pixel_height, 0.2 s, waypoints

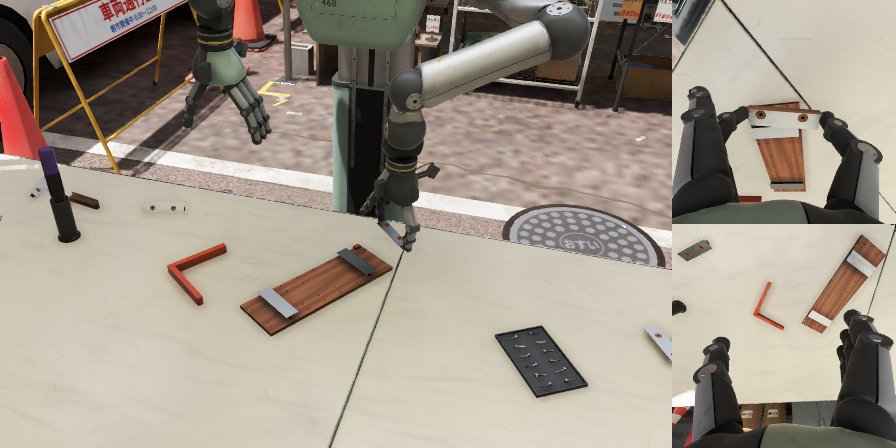R -201 489 1055, 0 100 0, 95 0 -30, 126, tips 0 -75 145, 23 74 147, 0 74 147, -23 74 147. L 124 725 1066, -2 100 6, 47 7 -88, 81, tips 0 51 145, 23 -87 142, 0 -48 147, -23 -87 142. Base. Camera 808, 0 56 83, 100 -1 0

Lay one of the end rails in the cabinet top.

R223124319500500500500 L377231075501482500485t500488500i500499498m500517499r500499498
